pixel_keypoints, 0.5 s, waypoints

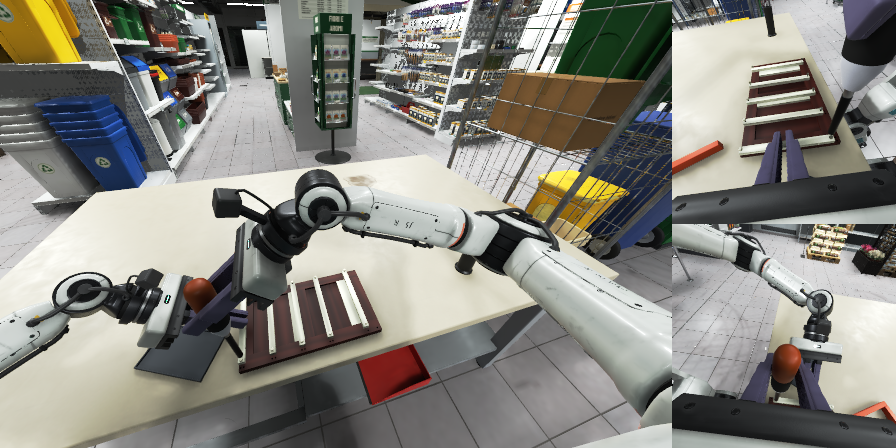R -208 134 341, -73 64 24, -28 -59 76, 36. L -214 214 506, 72 39 57, 28 59 -76, 8. Base. Head -16 38. Camera 517, 0 -79 -61

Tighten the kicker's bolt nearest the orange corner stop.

R454494732403555734404545648 L345627504404653498405632508 B500500500 E501500
